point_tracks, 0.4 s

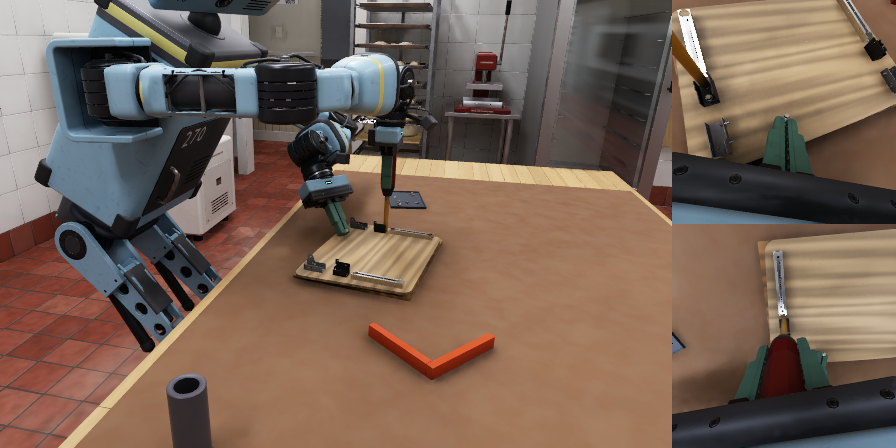R 113 -95 1100, -1 94 34, -23 33 -91, 30. L 14 12 1108, 39 89 -25, -80 19 -57, 2. Base. Camera 426, 2 -94 -35
0: (389.6, 124.5, 1.058)
1: (388.3, 176.8, 1.123)
2: (385.2, 182.6, 1.076)
10: (320.7, 181.4, 1.138)
11: (337.5, 229.5, 1.102)
12: (345.2, 227.6, 1.115)
base: (0.000, 0.000, 0.000)

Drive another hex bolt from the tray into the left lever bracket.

0: (384.5, 121.7, 1.061)
1: (382.4, 175.6, 1.111)
2: (381.1, 177.9, 1.093)
10: (320.7, 181.7, 1.138)
11: (337.7, 229.8, 1.103)
12: (344.9, 228.0, 1.114)
